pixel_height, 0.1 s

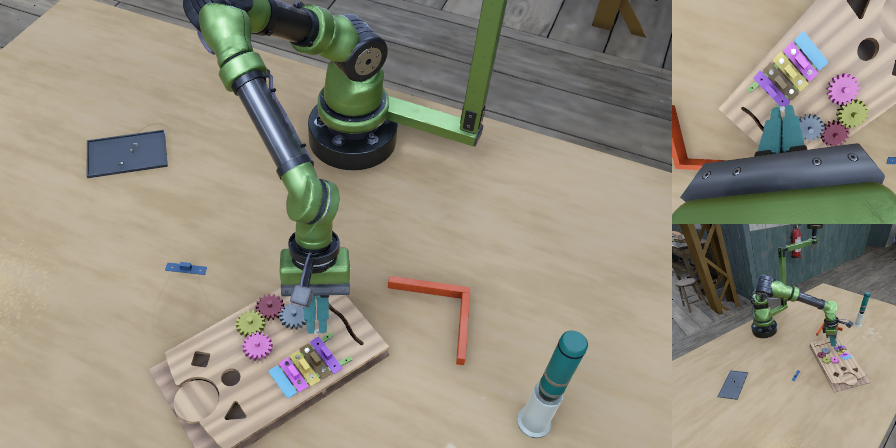R -28 925 564, 1 97 -23, -100 0 -3, 6. Camera 993, 0 78 63, 100 0 0

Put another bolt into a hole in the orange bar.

R316323062500500500494
